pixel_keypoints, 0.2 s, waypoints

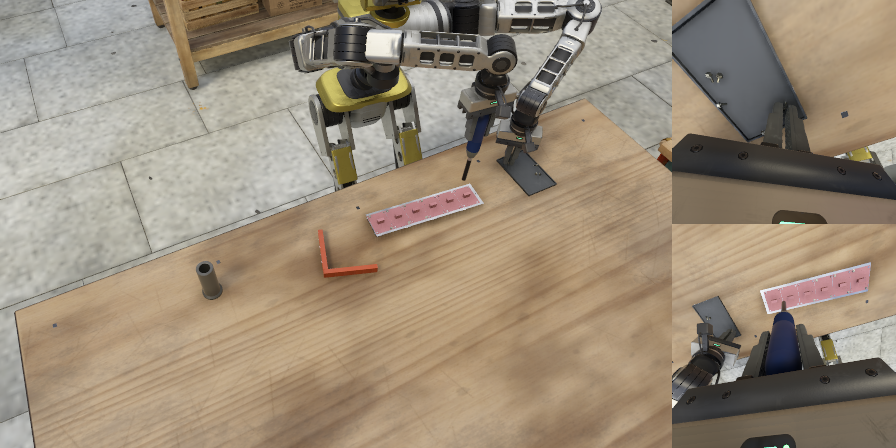R 324 -210 1225, 0 60 80, -94 28 -21, 32. L 490 -182 1512, -1 60 80, -97 -20 14, 6. Base. Camera 1876, 0 -60 -80

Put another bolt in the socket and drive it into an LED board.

R651299499643360497635363502 L683356500668403499675402501
